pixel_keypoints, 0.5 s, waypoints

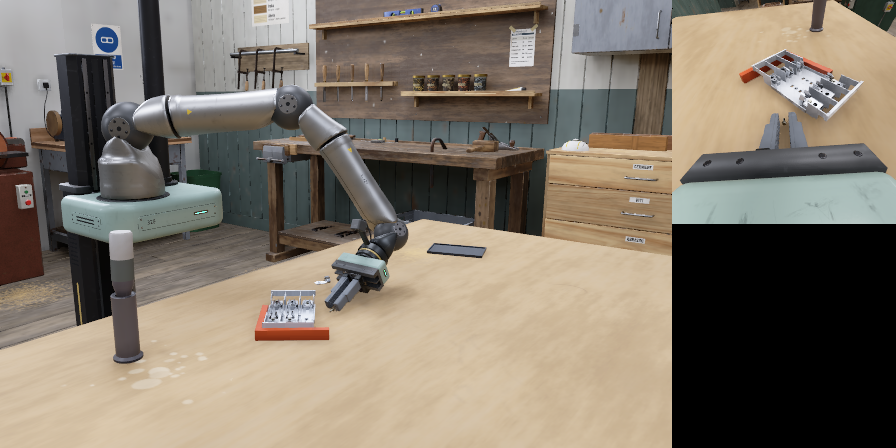R -2 158 1202, -56 61 -57, -78 -14 62, 13. Base. Camera 430, 0 -98 -22

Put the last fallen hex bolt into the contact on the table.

R529561499504621500492615500 B500500500
